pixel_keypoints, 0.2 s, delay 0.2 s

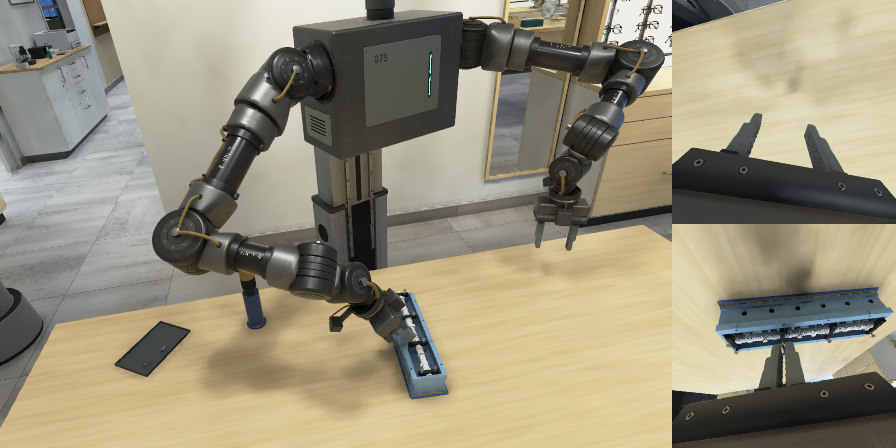R 147 223 891, 63 56 54, -30 -47 83, 6. L 546 49 1088, 7 86 50, 96 7 -25, 60. Base. Camera 744, -7 -86 -51

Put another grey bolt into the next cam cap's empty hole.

R536626505571671508568660502 L724465500 B500500500
